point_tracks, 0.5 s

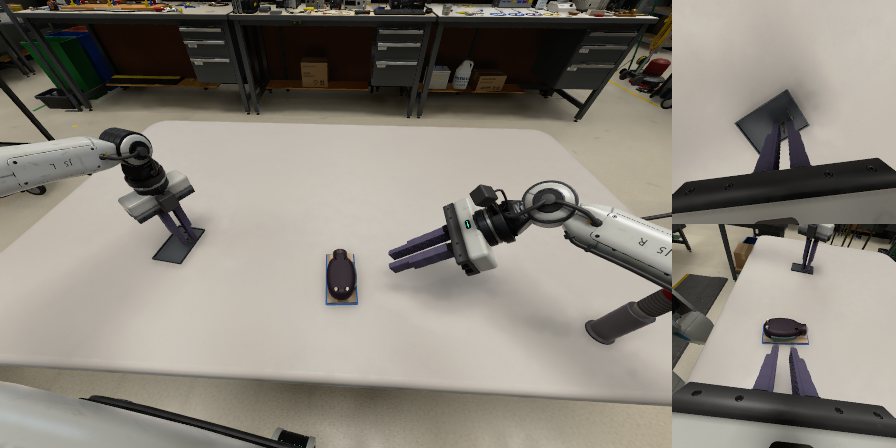R 124 74 518, -74 39 55, 12 -73 67, 20. L -388 33 661, 0 68 73, 57 -60 56, 13. Base. Head 12 47. Camera 526, 0 -68 -73
0: (454.4, 237.9, 0.451)
1: (396.2, 267.6, 0.504)
2: (395.3, 251.2, 0.531)
10: (162.8, 201.5, 0.573)
11: (191.4, 231.8, 0.671)
12: (180.0, 239.8, 0.652)
base: (0.000, 0.000, 0.000)
head: (0.206, 0.824)

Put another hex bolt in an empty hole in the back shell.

0: (454.5, 237.8, 0.451)
1: (396.2, 267.4, 0.504)
2: (395.4, 251.0, 0.531)
10: (163.3, 202.5, 0.576)
11: (189.6, 234.1, 0.669)
12: (182.7, 239.0, 0.658)
